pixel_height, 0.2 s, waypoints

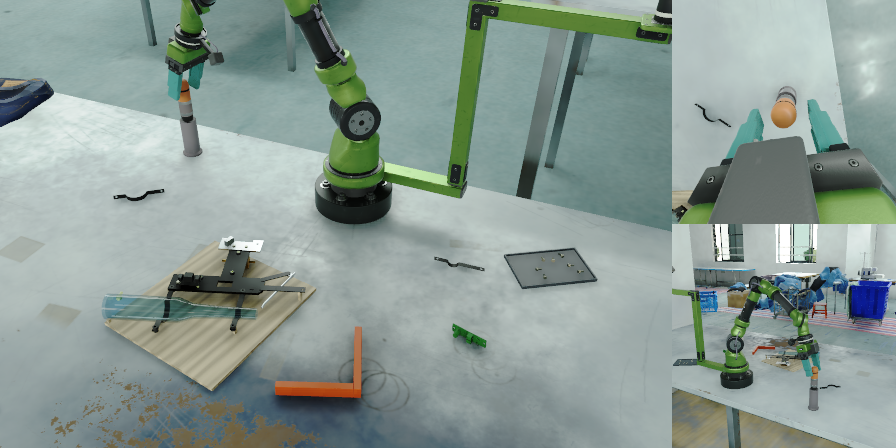R -355 612 1354, -27 95 14, 49 0 87, 60. Camera 787, 0 60 80, 100 0 0

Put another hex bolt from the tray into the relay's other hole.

R184073213500500500489
